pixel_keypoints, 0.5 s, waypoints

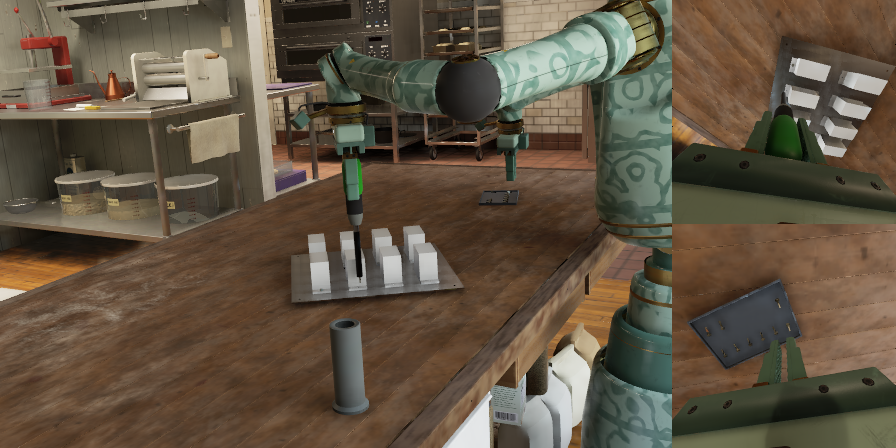R 470 -131 2064, 11 92 37, 41 -39 83, 9. L 28 -59 1354, 7 97 24, -5 -24 97, 34. Base. Camera 476, -7 -97 -25

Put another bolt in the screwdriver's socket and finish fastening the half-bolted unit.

R672369509673436507676429510 L510352502515451490515455514 B500500500
